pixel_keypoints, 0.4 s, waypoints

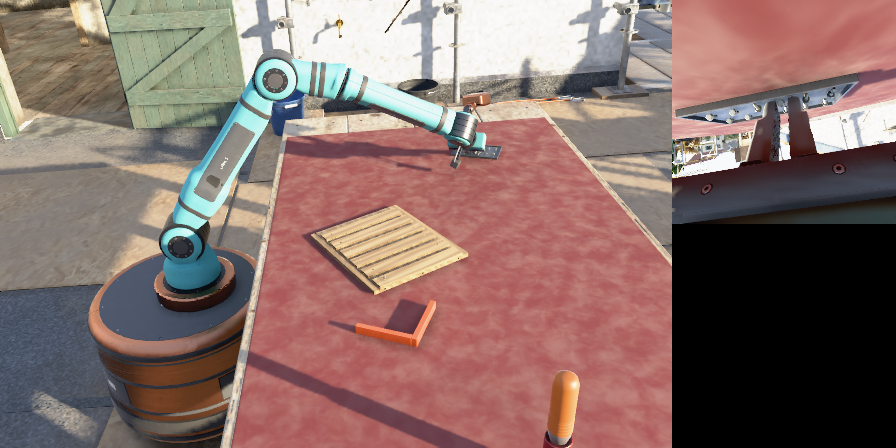R 436 -239 1997, 34 16 93, -93 -11 36, 10. Base. Camera 832, -8 -87 -49

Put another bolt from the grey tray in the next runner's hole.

R627369494636387495629386493 B500500500
